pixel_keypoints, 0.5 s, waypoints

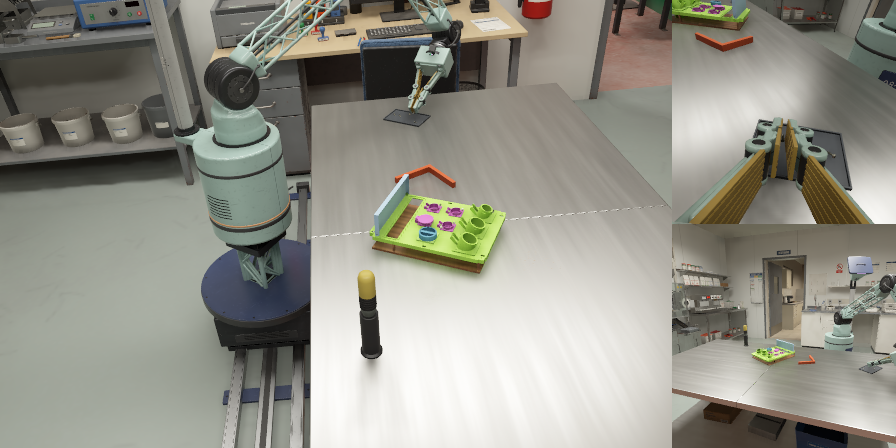R 288 -433 2155, -39 88 -28, -85 -23 47, 6. Base. Camera 1708, -9 -82 -57

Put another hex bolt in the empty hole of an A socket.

R598283406586331418583331417 B500500500
